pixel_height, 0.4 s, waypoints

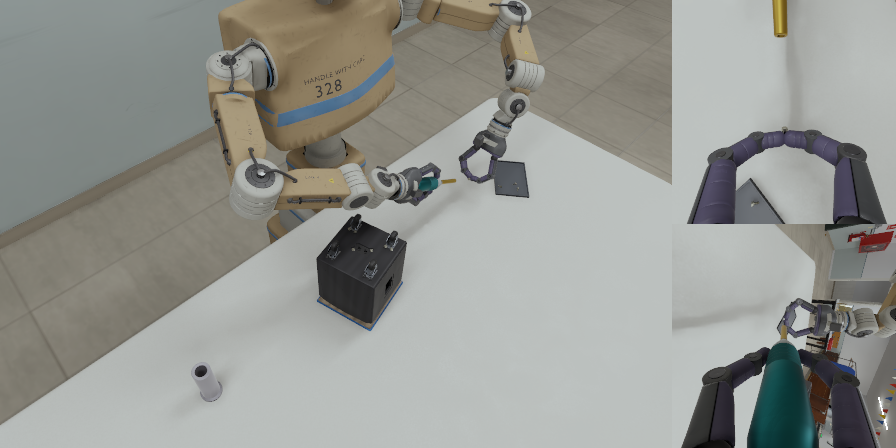R 226 864 871, 66 50 56, 36 -87 34, 25, tips 0 -22 146, 0 20 146. L 364 974 992, -38 86 -33, -67 0 74, 0, tips 0 8 130, 0 -6 130. Base. Camera 1038, -1 76 65, 100 2 0

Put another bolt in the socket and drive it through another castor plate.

R443181149493495494485t500527488i500463480 L469179064t500494496i500510494 B500500500
